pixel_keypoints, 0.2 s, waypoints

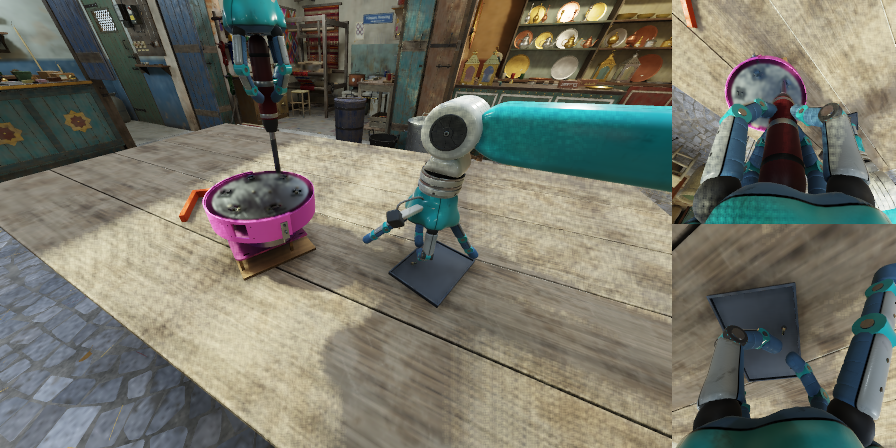R 153 49 412, 0 80 60, 18 -59 79, 11, tips 0 -12 111, 96 0 108, 0 12 111, -91 0 113. L -114 -214 368, 0 80 60, 41 -54 73, 23, tips 0 18 122, 19 0 122, 0 -18 122, -16 0 122. Base. Head 7 37. Camera 322, 0 -80 -60

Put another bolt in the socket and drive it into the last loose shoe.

R599452501582549495580529506t500500500i499500500m500500500r497500497 L413149498435301484424305513t501476485i465501474m505533476r532501477 B500500500 E499500
